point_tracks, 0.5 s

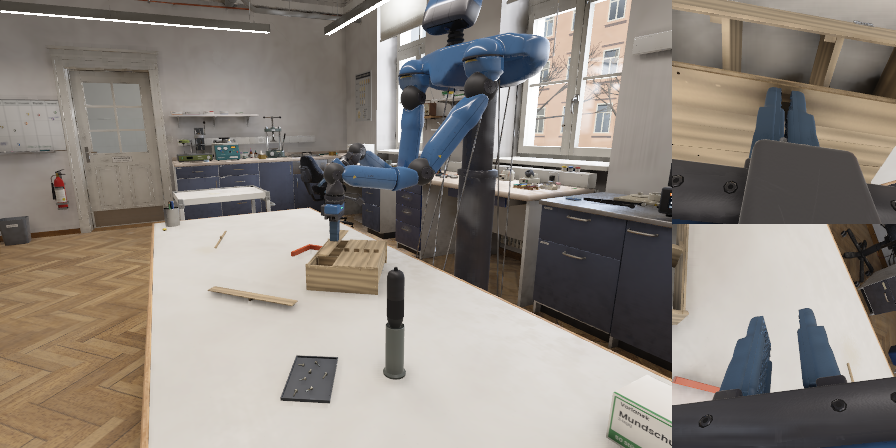R -45 -149 1571, -61 69 -39, -71 -69 -12, 26. L -5 47 1392, 0 97 24, 24 -24 94, 7. Base. Camera 501, -2 -97 -23
0: (341.6, 166.4, 1.617)
1: (327.7, 189.7, 1.573)
2: (319.5, 181.7, 1.568)
10: (333.6, 202.9, 1.363)
11: (334.5, 235.3, 1.404)
12: (332.7, 237.3, 1.379)
base: (0.000, 0.000, 0.000)

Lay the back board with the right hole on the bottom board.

0: (341.8, 166.4, 1.618)
1: (327.8, 189.6, 1.574)
2: (319.6, 181.6, 1.568)
10: (333.4, 207.5, 1.362)
11: (334.8, 240.1, 1.400)
12: (333.6, 241.7, 1.381)
